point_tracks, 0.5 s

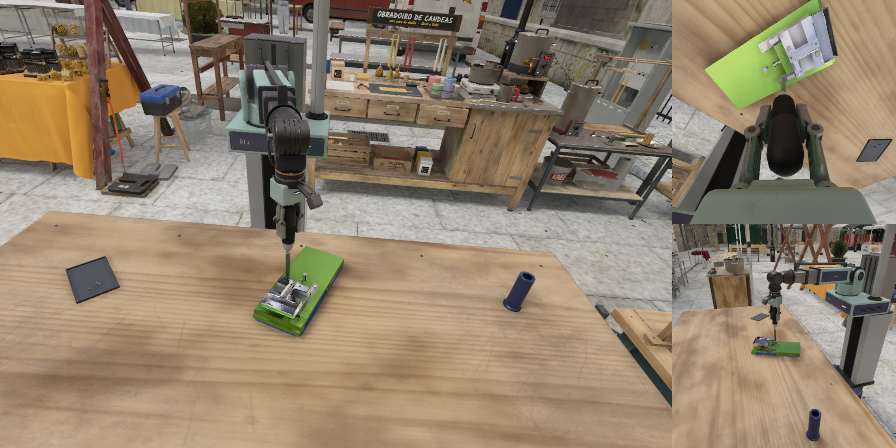R -114 11 818, -10 83 55, -73 32 -61, 31. Base. Camera 686, 8 -82 -57
0: (288.7, 183.1, 0.752)
1: (296.1, 224.0, 0.834)
2: (278.8, 231.0, 0.802)
base: (0.000, 0.000, 0.000)

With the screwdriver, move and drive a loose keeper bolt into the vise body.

0: (286.8, 182.9, 0.752)
1: (289.4, 226.0, 0.825)
2: (282.6, 228.7, 0.812)
